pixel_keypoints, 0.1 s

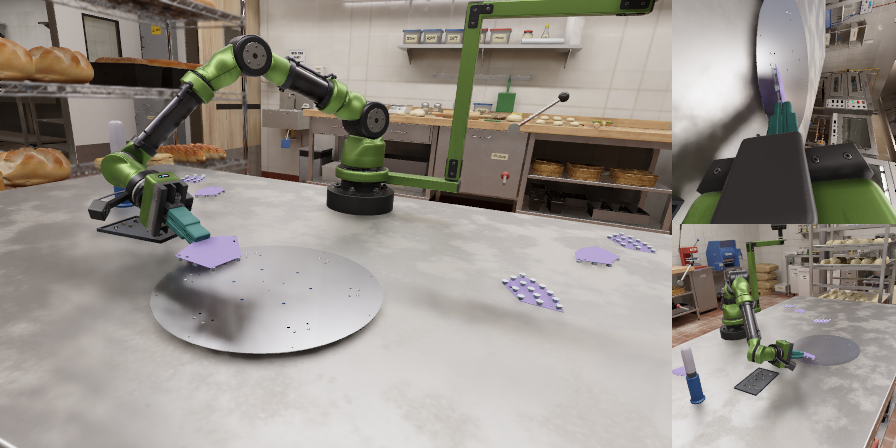R -220 20 633, 74 56 -38, 36 -80 -48, 0. Camera 263, 5 -95 -30

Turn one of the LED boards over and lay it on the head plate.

R320458500361527502363508498
